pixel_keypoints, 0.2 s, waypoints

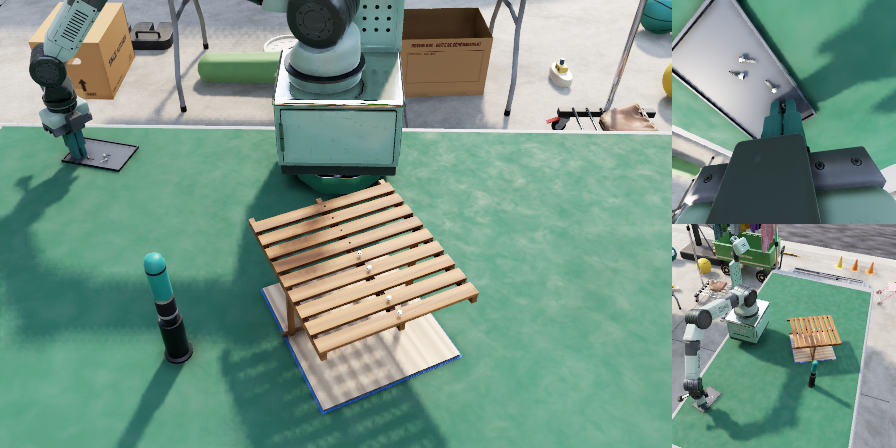R -600 -170 1494, 0 73 68, -64 52 -56, 6. Camera 910, 0 -73 -68

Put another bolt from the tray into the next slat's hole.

R228323499246386498239392500
